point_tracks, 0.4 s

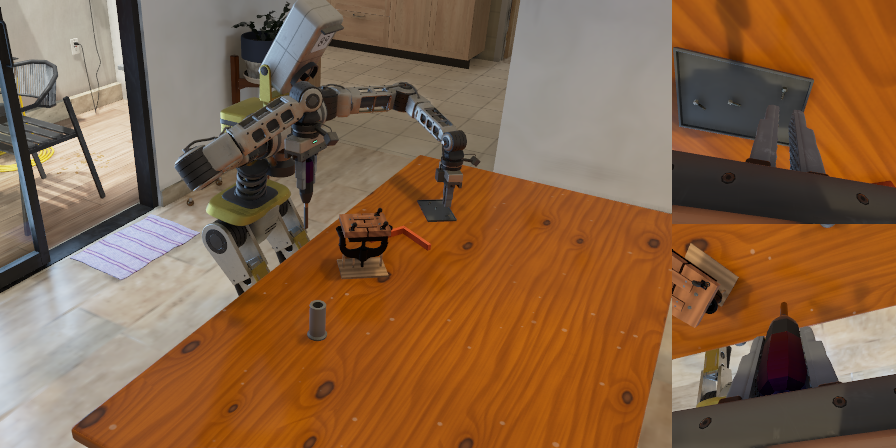R -72 -104 1601, -2 88 47, -53 39 -75, 32. L 357 -71 2137, -3 88 47, 13 47 -87, 12. Base. Camera 993, 3 -88 -47
0: (305.2, 133.0, 1.545)
1: (311.2, 176.4, 1.621)
2: (299.0, 183.8, 1.582)
10: (450.2, 166.6, 2.081)
11: (447.4, 203.2, 2.123)
12: (444.7, 198.8, 2.151)
base: (0.000, 0.000, 0.000)

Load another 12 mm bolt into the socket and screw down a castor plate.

0: (305.2, 132.5, 1.544)
1: (310.1, 176.7, 1.617)
2: (300.2, 182.6, 1.585)
10: (448.9, 175.4, 2.098)
11: (446.1, 211.5, 2.140)
12: (443.4, 207.1, 2.168)
